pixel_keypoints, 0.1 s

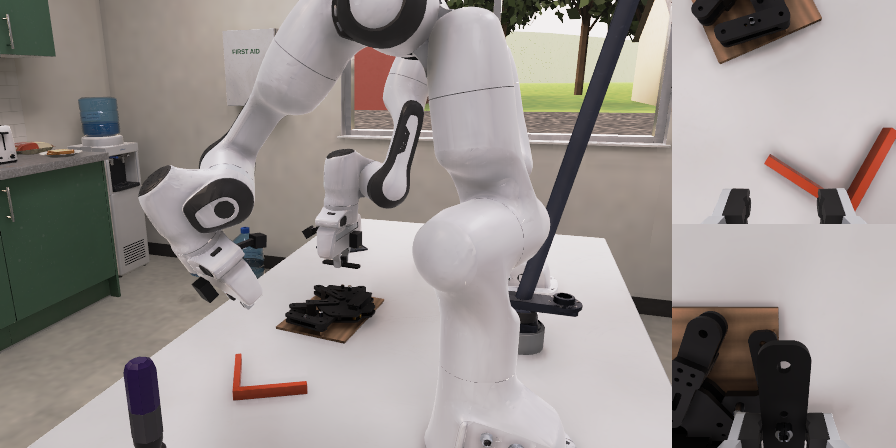R 14 95 1369, 0 96 27, 42 -25 87, 25. L -184 139 995, 39 75 54, 65 20 -74, 40. Camera 545, -1 -96 -26

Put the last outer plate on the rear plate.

R507493491505564493510557489 L370540500
